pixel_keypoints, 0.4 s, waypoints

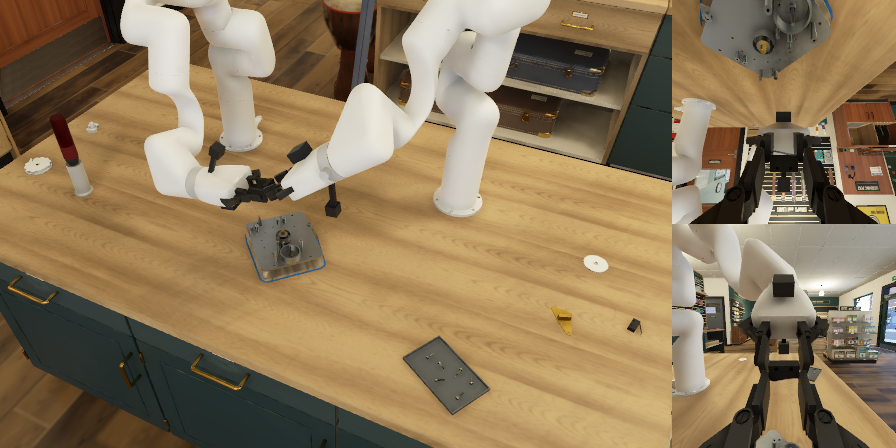R -160 -73 1235, 88 12 -46, -43 61 -66, 29. L -116 -81 1200, -71 24 67, -42 61 -67, 40. Camera 1739, 0 -74 -68

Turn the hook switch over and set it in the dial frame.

R381440500428441496421455504 L483414501439448506449433495
